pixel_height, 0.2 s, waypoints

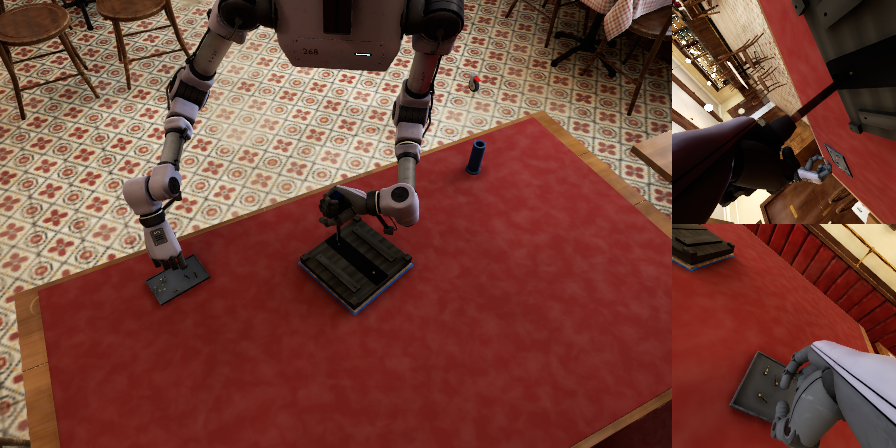R -432 1167 832, -4 100 8, 47 9 -88, 5, tips 16 32 108, 22 61 109, 5 43 74, -11 40 66, -27 38 59. L -46 1033 866, -86 15 -49, 46 -21 -86, 0, tips 35 -63 104, 21 -37 68, 5 -37 68, -11 -32 64, -25 -30 62. Base. Camera 1205, 0 77 64, 100 0 0

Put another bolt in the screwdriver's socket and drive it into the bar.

R176260039500500500501t500500500i500500500m500500500r500500500l500500500 L317220170500500500500t500498498i501493490m500492487r499492487l498490485 B500500500
